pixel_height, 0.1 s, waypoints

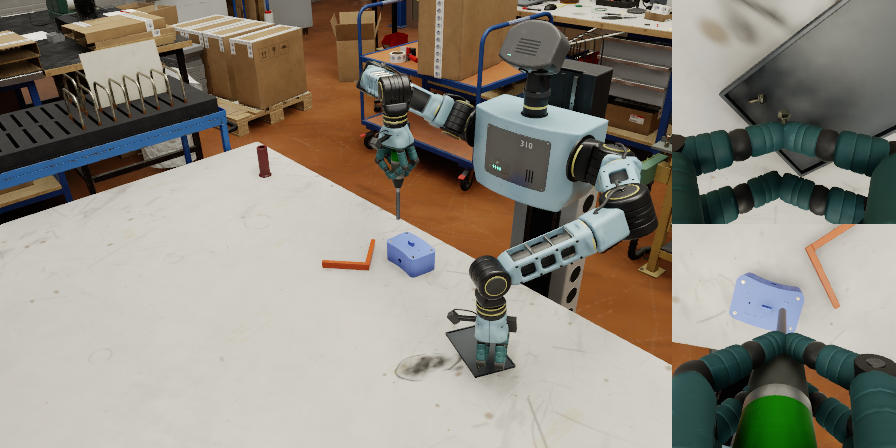R 116 653 1346, 2 100 2, -75 1 66, 0, tips 20 -5 125, 19 6 126, -19 10 128, -19 -15 130. L 286 911 926, 11 99 -4, 35 0 94, 0, tips 19 5 108, 19 -5 108, -19 -7 109, -19 3 107. Base. Camera 929, -3 51 86, 100 6 0

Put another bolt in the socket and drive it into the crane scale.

R396172276t498514491i500473480m500468477r500538474 L499362019503535505501t500496497i500507494m500508493r500493495 B500500500
